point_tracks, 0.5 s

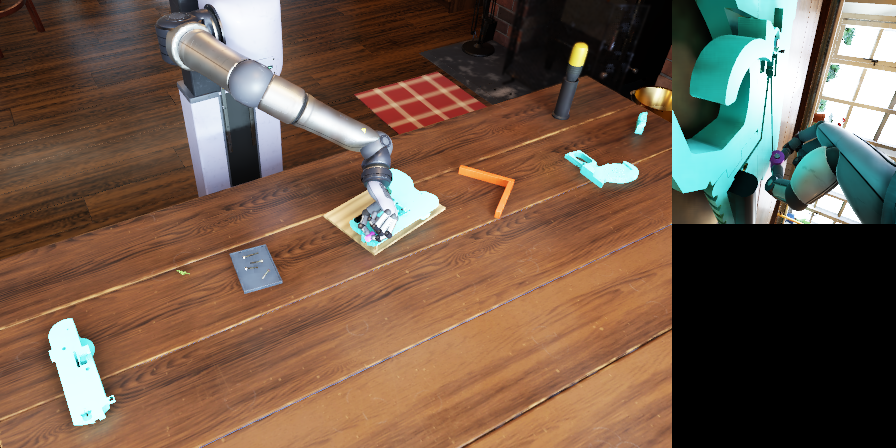R 68 31 1240, -51 86 2, 68 42 -61, 2, tips 15 27 91, 16 46 92, 6 37 56, -9 35 50. Base. Camera 884, 1 -74 -67
0: (397.9, 187.9, 1.237)
1: (364.1, 235.5, 1.247)
2: (371.7, 240.2, 1.233)
3: (0.015, 0.027, 0.091)
4: (0.016, 0.046, 0.092)
5: (0.006, 0.037, 0.056)
6: (-0.009, 0.035, 0.050)
base: (0.000, 0.000, 0.000)

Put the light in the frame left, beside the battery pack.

0: (397.7, 189.0, 1.240)
1: (364.4, 236.7, 1.249)
2: (371.2, 240.9, 1.237)
3: (0.014, 0.030, 0.089)
4: (0.016, 0.042, 0.090)
6: (-0.009, 0.035, 0.049)
